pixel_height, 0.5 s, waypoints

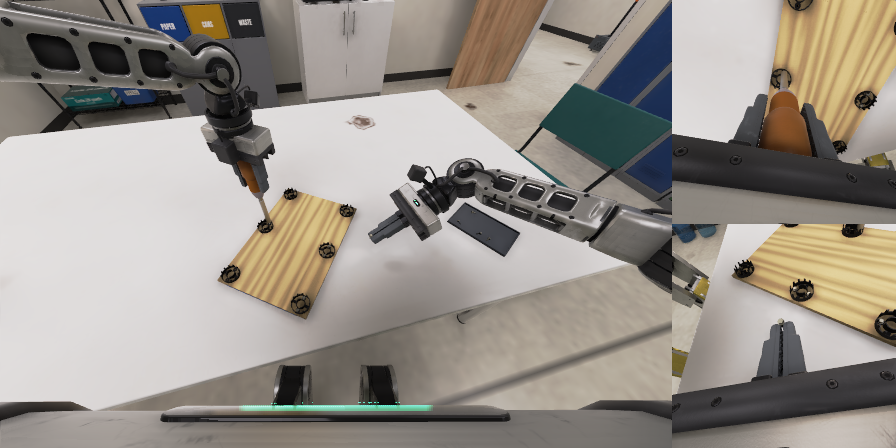R 87 401 280, -80 52 -29, -35 0 94, 2. L -171 317 357, 0 100 -1, 92 0 -39, 37. Base. Head 0 52. Camera 465, 0 79 62, 100 0 0

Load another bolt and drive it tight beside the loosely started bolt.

R375235064500501500498 L253182146500499500490 B500500500 E500499
